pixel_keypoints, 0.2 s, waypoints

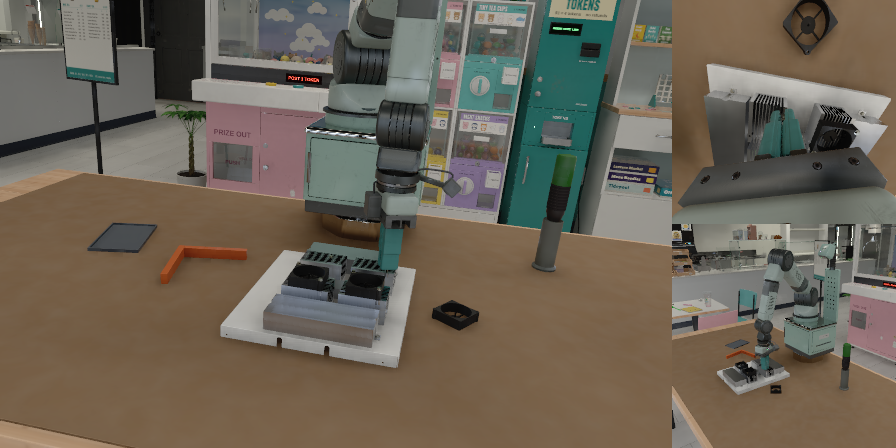R 86 60 898, -7 94 33, 15 34 -93, 6. Camera 428, 7 -94 -33

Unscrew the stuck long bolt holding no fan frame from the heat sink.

R558448500550549496553556503
